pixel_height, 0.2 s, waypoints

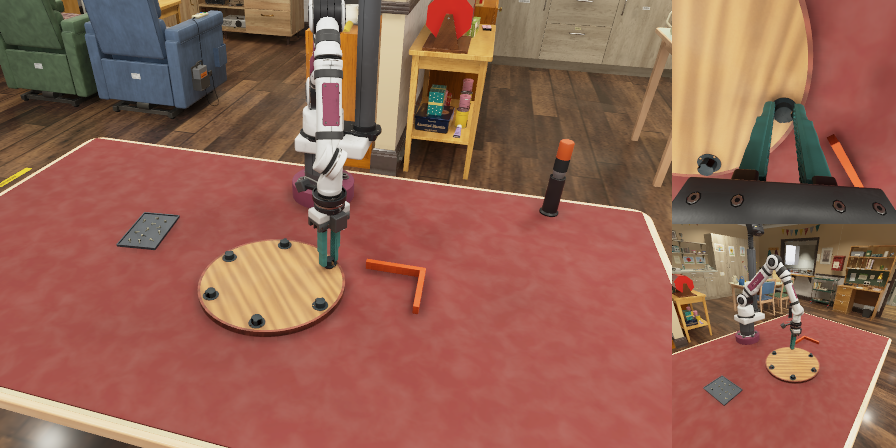R -8 690 936, -1 100 6, 77 -4 63, 20. Camera 724, 1 54 84, 100 -1 0

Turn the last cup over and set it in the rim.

R328258032500496501494
